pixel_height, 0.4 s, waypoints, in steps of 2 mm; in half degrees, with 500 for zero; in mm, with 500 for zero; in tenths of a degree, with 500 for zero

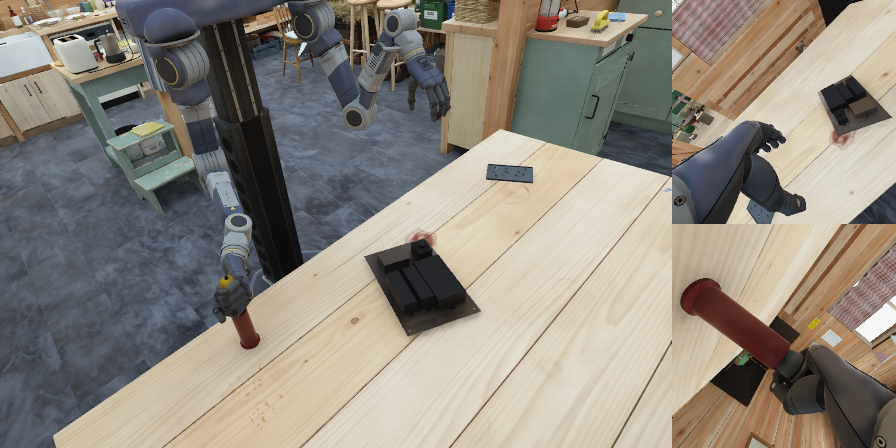R -336 648 538, -55 7 -83, 83 8 -55, 0, tips 35 56 107, 20 41 83, 6 32 71, -9 31 69, -21 34 71. L 187 479 1062, 0 100 0, -53 0 85, 82, tips 15 2 124, 21 -95 125, 4 -95 125, -13 -96 122, -28 -96 106. Base. Camera 1562, -7 62 78, 99 12 0

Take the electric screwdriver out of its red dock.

R214315457499500500500t500507497i500500480m499513491r498510485l499508479 L423110541500500500501i499499500m500500500r500500500l500500500 B500500500
